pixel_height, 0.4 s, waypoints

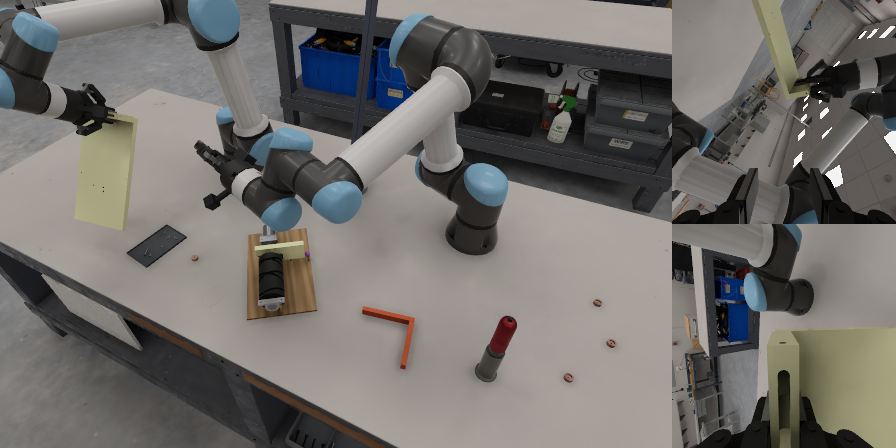R -616 539 991, 25 64 73, -22 77 -60, 15. L -305 545 813, -68 -4 74, -42 -81 -42, 45. Camera 911, -2 69 72, 100 2 0

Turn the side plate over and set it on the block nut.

R127113412498498500486 L190160343518462491500
